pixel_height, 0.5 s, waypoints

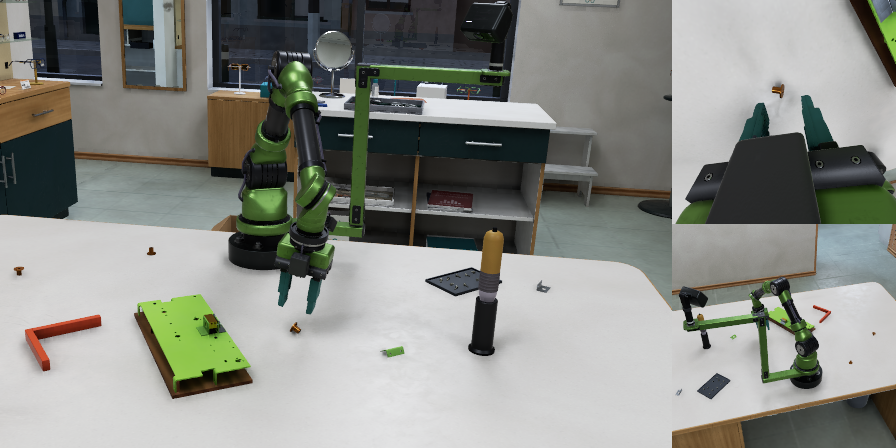R -51 547 1222, -13 98 14, -96 -16 22, 43. Camera 612, 1 31 95, 100 -4 0

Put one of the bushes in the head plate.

R294300065484560465500
